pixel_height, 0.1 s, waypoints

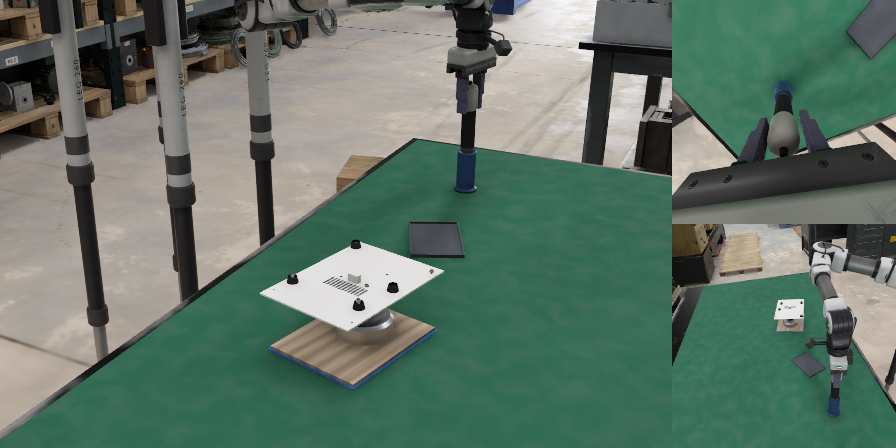R 269 484 1701, 0 100 1, -67 0 -74, 42. Base. Camera 670, 0 40 92, 100 1 0

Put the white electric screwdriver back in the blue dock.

R468104187499500500518 B500500500
